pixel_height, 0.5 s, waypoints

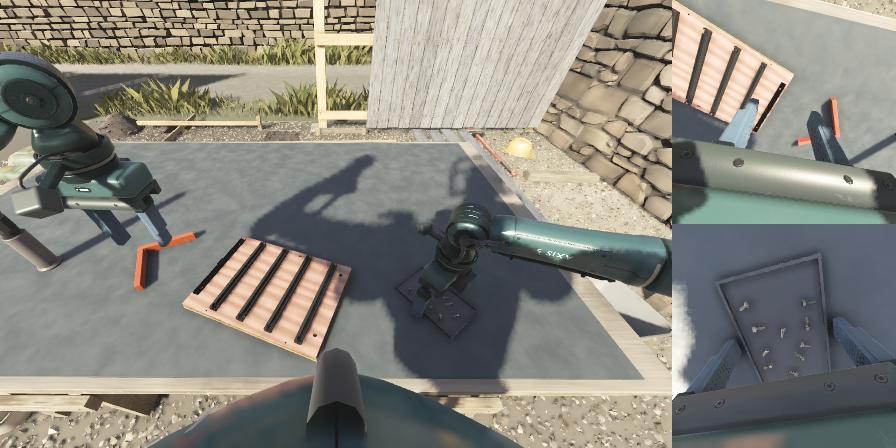R 218 491 297, 0 100 -1, 79 0 61, 110. L -304 282 274, 0 100 0, -100 0 5, 58. Base. Head 0 43. Camera 505, 0 68 73, 100 0 0

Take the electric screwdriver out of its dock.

R454280077500499500500 L109196265499446500500 B501500500 E499500
